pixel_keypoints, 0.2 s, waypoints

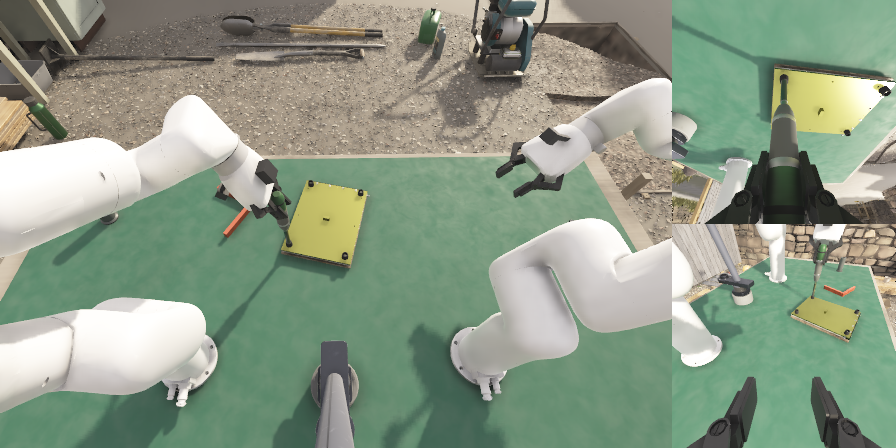R 410 -103 753, -79 55 25, -38 -77 51, 55. L -129 -43 733, 46 53 72, 11 -83 54, 30. Camera 795, 0 -55 -84

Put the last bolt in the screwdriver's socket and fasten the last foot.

R725385500686450500665415500 L407420498443465488442477510
